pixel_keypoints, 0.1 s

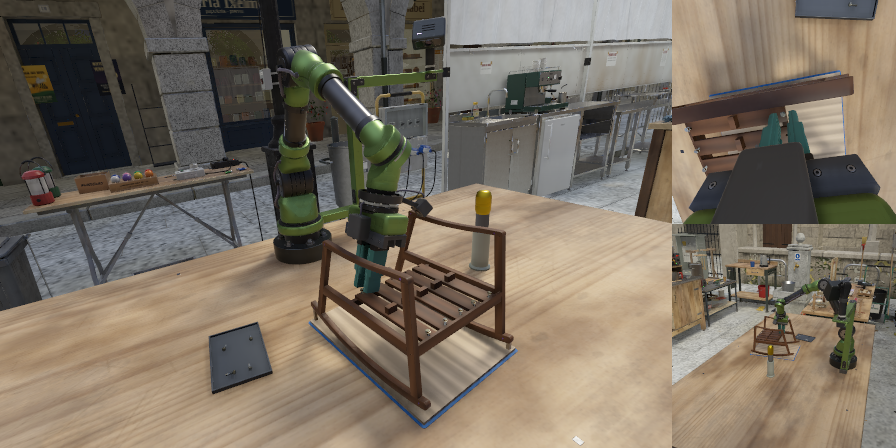R 52 97 571, -12 97 20, -57 -23 79, 14. Camera 416, -9 -93 -35

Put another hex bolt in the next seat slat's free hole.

hold
